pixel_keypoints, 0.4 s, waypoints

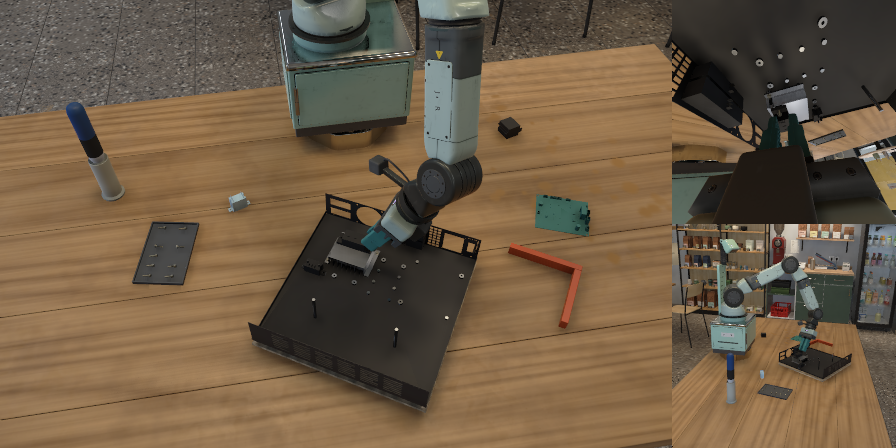R 67 25 1034, -45 42 79, -46 65 -61, 15. Camera 892, -2 -64 -76

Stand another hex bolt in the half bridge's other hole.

R533474506503516499489521501
